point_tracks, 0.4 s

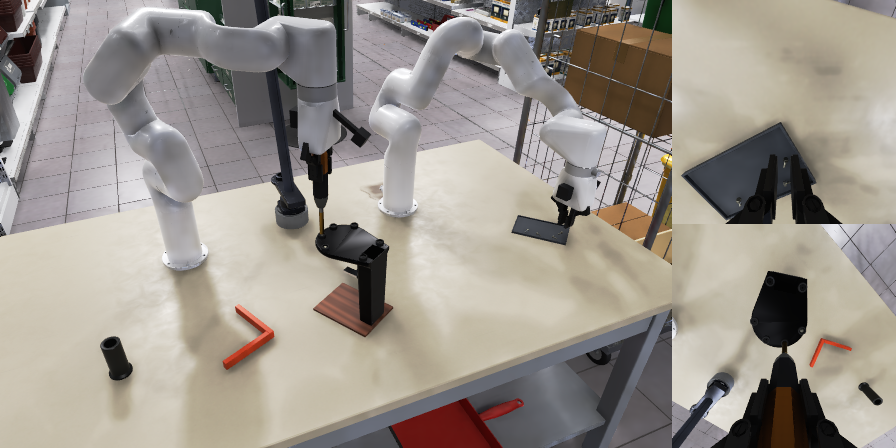R -33 -119 1051, 2 83 56, -45 50 -74, 30. L 654 -17 1448, 2 83 55, 56 45 -70, 13. Camera 856, -3 -83 -55
0: (316.9, 109.6, 0.985)
1: (324.6, 160.2, 1.070)
2: (313.0, 170.4, 1.033)
10: (575.7, 179.8, 1.381)
11: (570.6, 219.6, 1.436)
12: (560.5, 214.5, 1.459)

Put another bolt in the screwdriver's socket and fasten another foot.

0: (314.6, 109.3, 0.984)
1: (321.6, 161.0, 1.065)
2: (312.2, 169.2, 1.035)
